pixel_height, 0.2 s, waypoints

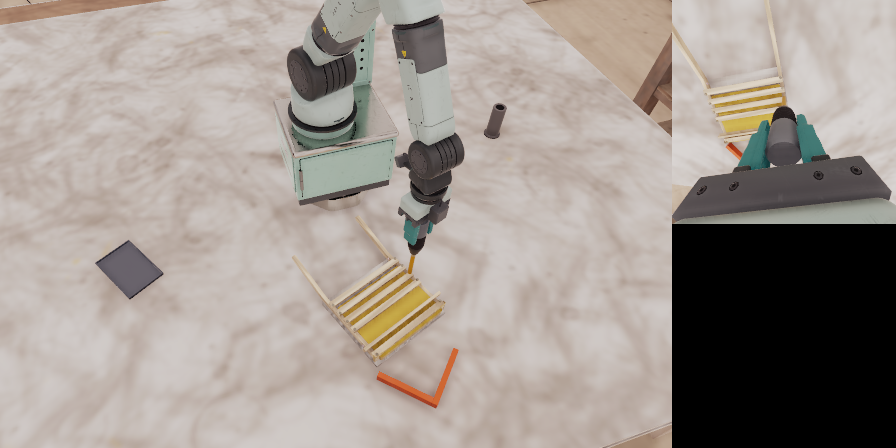R 172 816 629, 0 100 1, 78 0 63, 36. Camera 1010, 0 78 62, 100 0 0

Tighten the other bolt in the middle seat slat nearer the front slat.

R418231190499500501464
